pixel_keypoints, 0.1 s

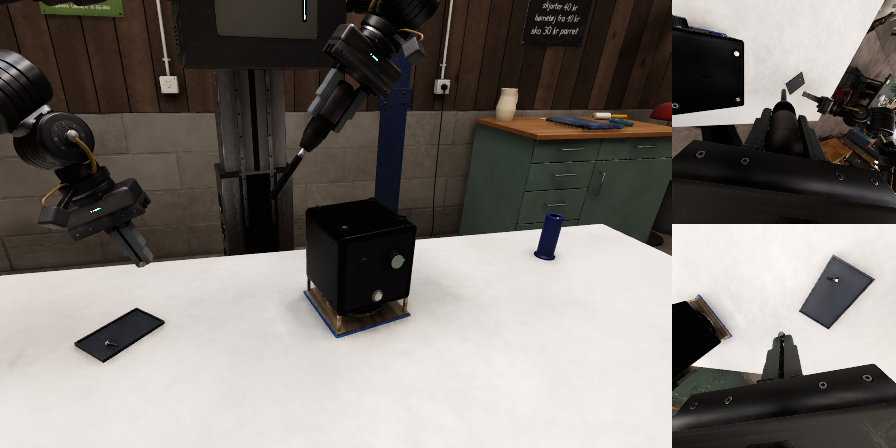R -318 54 633, 33 81 49, -92 38 0, 3. L -14 -166 595, -57 81 15, -74 -43 -52, 35. Base. Camera 447, 2 -92 -40

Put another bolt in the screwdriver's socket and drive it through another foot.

R273432488325520497316529487 L531286556472357551481371517 B500500500
